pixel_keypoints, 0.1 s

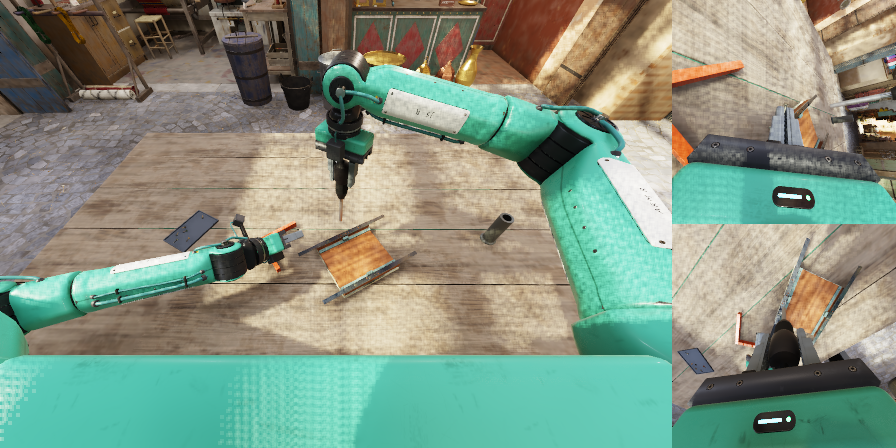R 15 -108 550, -1 62 78, 87 39 -30, 37. L -111 32 683, 64 -25 73, 67 -27 -69, 2. Base. Head 0 52. Camera 638, 0 -61 -79

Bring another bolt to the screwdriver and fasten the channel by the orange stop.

R507358498497425496514435501 L439543500474518493472516484 B500500500 E500500
